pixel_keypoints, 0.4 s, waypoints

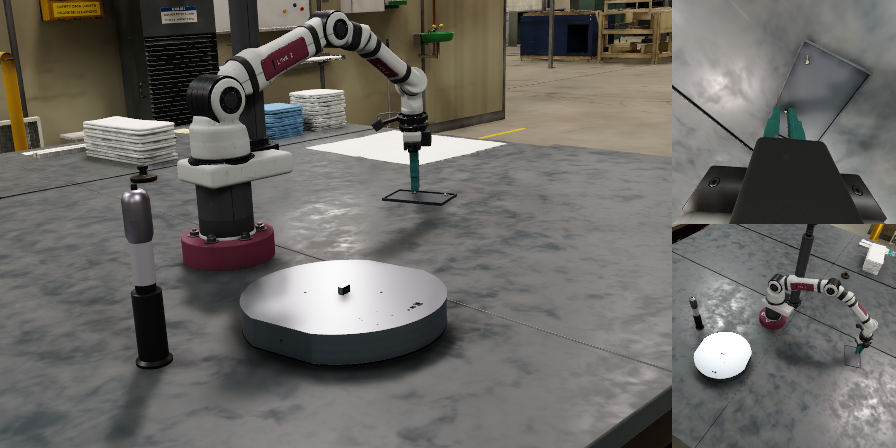R 187 -93 1822, 8 91 41, -17 41 -89, 10. Camera 435, -5 -96 -27

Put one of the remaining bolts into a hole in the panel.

R576372501578441501577448501
